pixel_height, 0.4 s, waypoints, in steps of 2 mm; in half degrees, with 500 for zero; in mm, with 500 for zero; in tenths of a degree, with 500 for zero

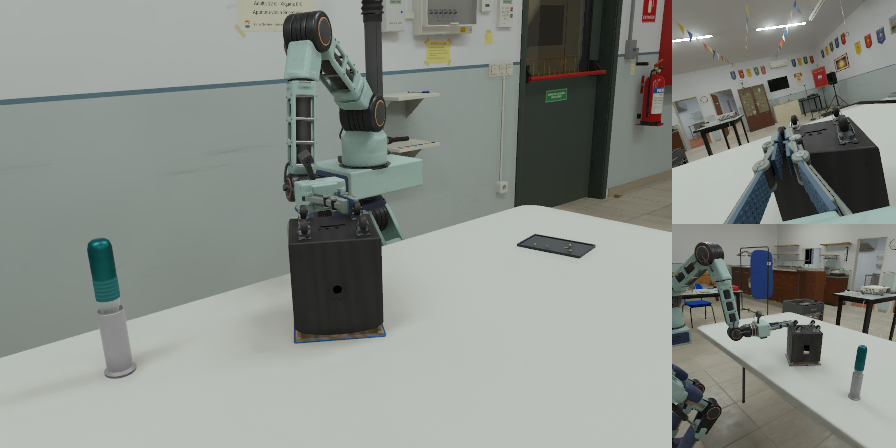R 8 265 1025, 35 -8 -93, -93 0 -36, 6. Base. Camera 1216, -1 28 96, 100 5 0

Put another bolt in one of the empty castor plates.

R347204475500500500499 B500500500
